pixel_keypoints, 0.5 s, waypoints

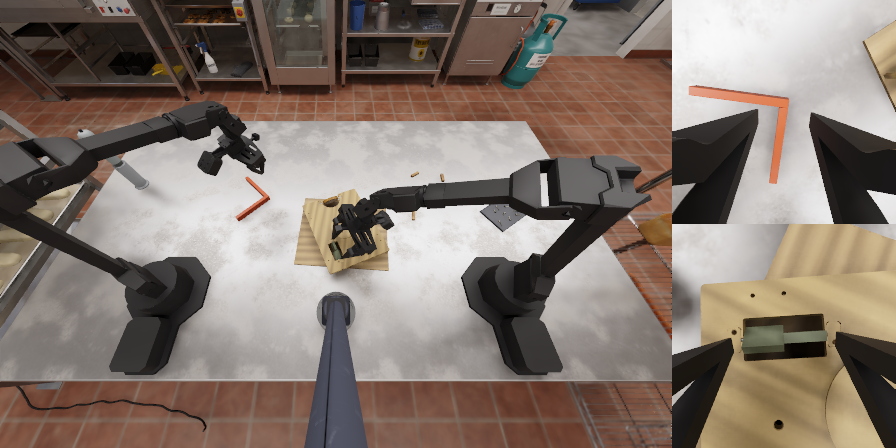R 12 66 652, -44 60 67, -38 -80 47, 66. L -242 -166 684, 11 40 91, 77 55 -33, 33. Head 0 60. Camera 1412, 0 -50 -87

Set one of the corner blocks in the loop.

R532479464515536473505502470 L400374500
